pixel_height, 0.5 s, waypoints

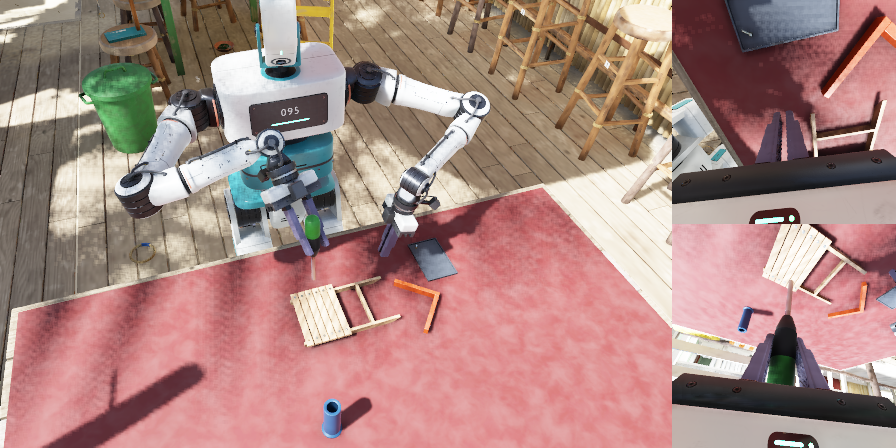R -34 896 794, 40 76 -50, 78 0 62, 35. L 156 1123 980, -23 97 -7, 27 -1 -96, 8. Base. Camera 1186, 1 72 69, 100 -1 0

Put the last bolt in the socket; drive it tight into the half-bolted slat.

R315244291500500500465 L402236062489599479501 B500500500
